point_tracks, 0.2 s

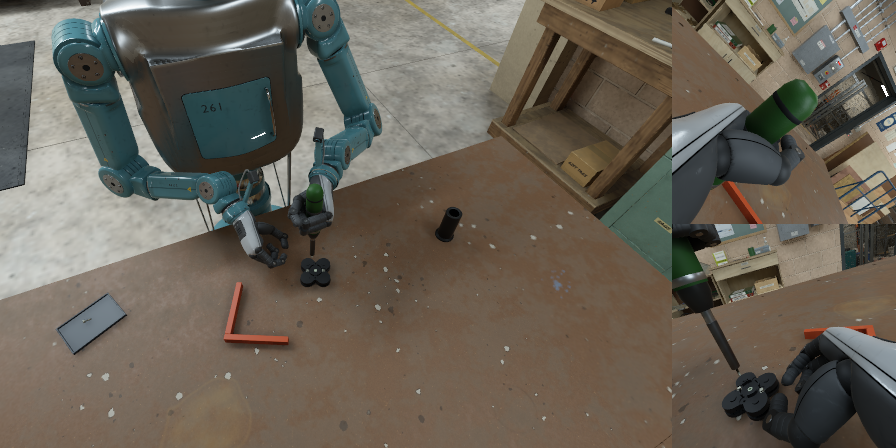R -112 68 823, 80 39 45, -4 79 -61, 5, tips 18 33 106, 18 62 108, 6 43 74. L -95 3 654, -79 46 -42, -60 -73 34, 0, tips 35 -64 103, 20 -38 68, 5 -38 66. Base. Camera 744, 3 -61 -79
0: (239.4, 232.7, 0.769)
1: (287.7, 247.8, 0.831)
2: (286.4, 256.7, 0.816)
3: (0.018, 0.033, 0.106)
4: (0.018, 0.062, 0.108)
5: (0.006, 0.043, 0.074)
10: (334.8, 197.2, 0.704)
11: (280.7, 220.9, 0.657)
12: (286.7, 228.7, 0.650)
13: (0.035, -0.064, 0.103)
14: (0.020, -0.038, 0.068)
15: (0.005, -0.038, 0.066)
base: (0.000, 0.000, 0.000)

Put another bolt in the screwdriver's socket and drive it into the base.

4: (0.018, 0.061, 0.107)
5: (0.006, 0.043, 0.075)
10: (335.2, 195.8, 0.718)
11: (282.3, 220.2, 0.674)
12: (288.2, 227.7, 0.667)
13: (0.034, -0.065, 0.102)
14: (0.021, -0.046, 0.058)
15: (0.005, -0.047, 0.058)
